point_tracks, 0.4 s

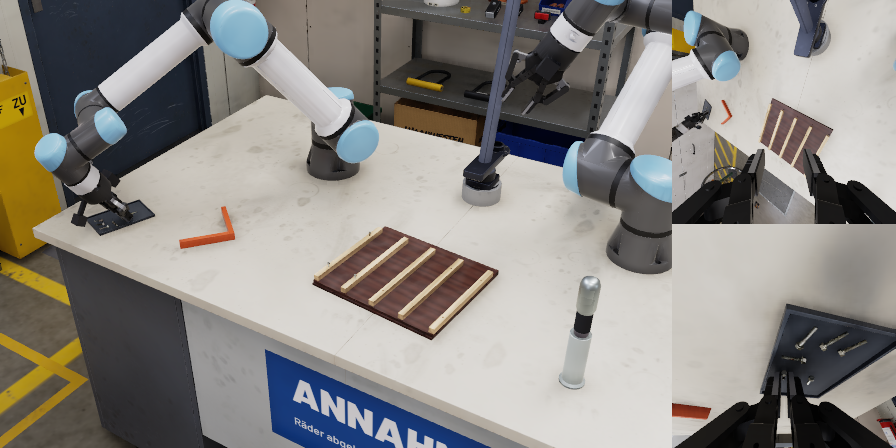R -531 -27 1922, 35 48 80, -78 -33 53, 6. L 379 -261 1592, -46 66 60, 84 55 4, 42. Camera 1026, -2 -84 -54
0: (93.3, 187.1, 1.825)
1: (125.4, 213.8, 1.915)
2: (118.8, 210.5, 1.929)
10: (555.1, 51.1, 1.521)
11: (530.9, 105.2, 1.594)
12: (506.1, 88.6, 1.591)

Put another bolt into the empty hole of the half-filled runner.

0: (102.6, 176.3, 1.808)
1: (133.2, 205.3, 1.896)
2: (127.6, 203.3, 1.907)
